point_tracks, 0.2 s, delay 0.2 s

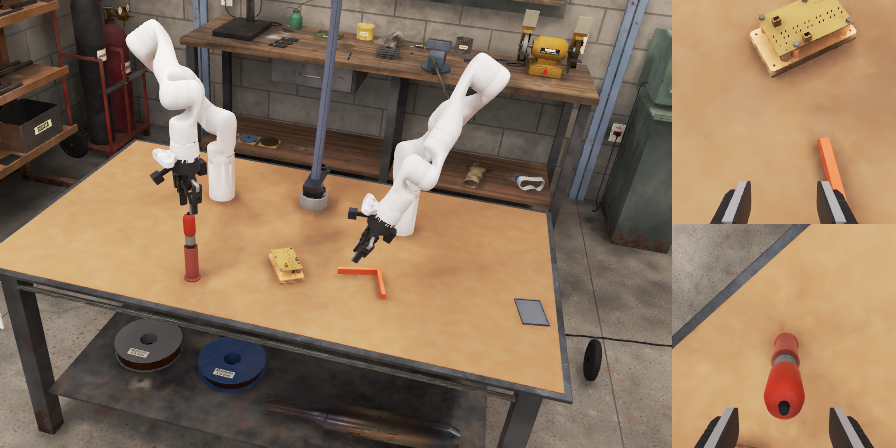R -406 -57 1709, -6 86 51, -59 -44 67, 61. L 66 80 1804, -50 70 50, 15 -51 85, 45. Camera 1125, 8 -85 -52
0: (184.6, 162.6, 1.648)
1: (193.7, 208.5, 1.682)
2: (181.0, 196.3, 1.736)
10: (380.2, 221.5, 1.743)
11: (359.1, 244.6, 1.831)
12: (356.5, 256.8, 1.776)

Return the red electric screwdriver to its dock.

0: (183.8, 153.6, 1.633)
1: (193.0, 200.1, 1.668)
2: (180.2, 187.8, 1.722)
